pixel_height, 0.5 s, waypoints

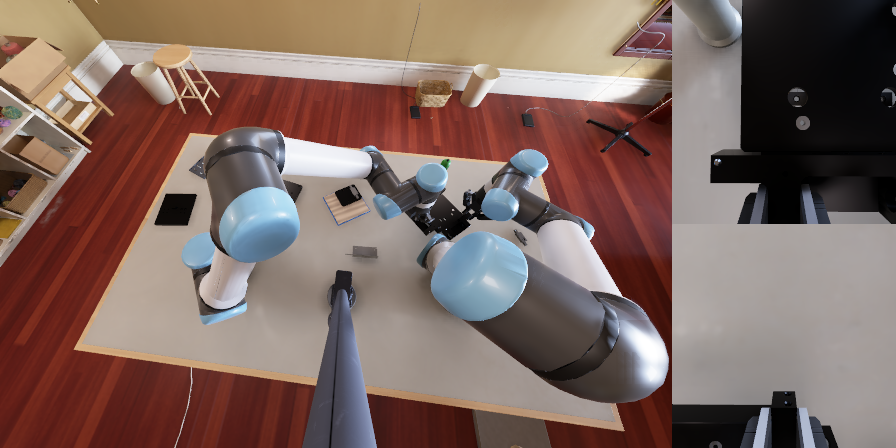R 494 733 384, 0 100 1, 56 1 -83, 15. L 299 745 386, 18 98 12, 56 0 -83, 18. Camera 842, 0 91 42, 100 0 0

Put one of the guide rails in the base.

R424228109500506500485 L368226099500507501482
